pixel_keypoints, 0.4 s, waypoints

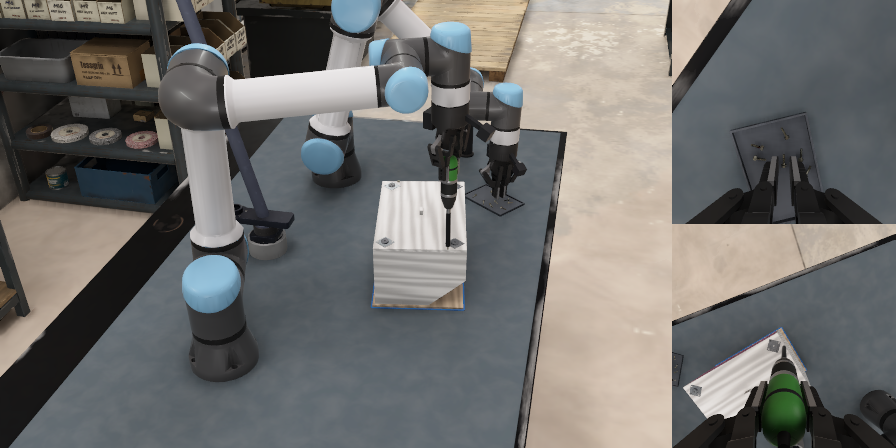R 234 -118 1639, 6 85 53, -60 45 -66, 35. L 448 -95 2172, 2 86 51, -92 22 -32, 12. Camera 1143, -6 -85 -53

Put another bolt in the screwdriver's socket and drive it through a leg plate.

R612335501617408499605422503 L665388500
